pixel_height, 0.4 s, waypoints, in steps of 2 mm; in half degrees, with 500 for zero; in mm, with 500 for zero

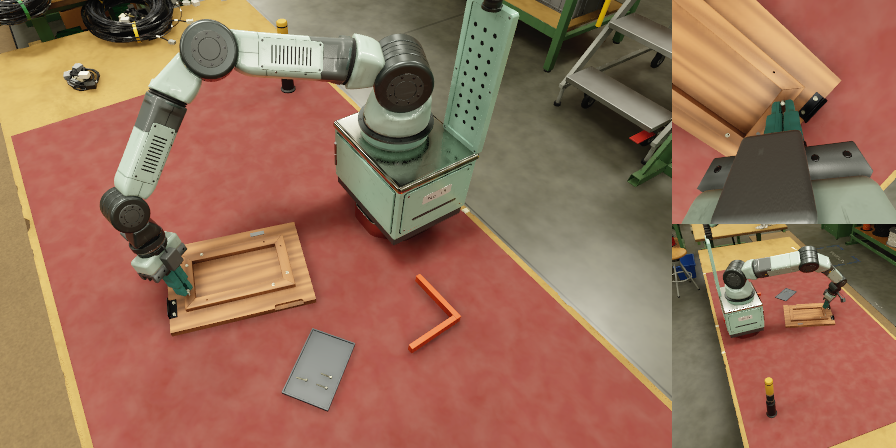R -337 884 589, 27 95 -14, -43 -1 -90, 6. Camera 1690, -1 76 65, 100 1 0

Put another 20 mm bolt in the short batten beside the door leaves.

R182287402500500500494
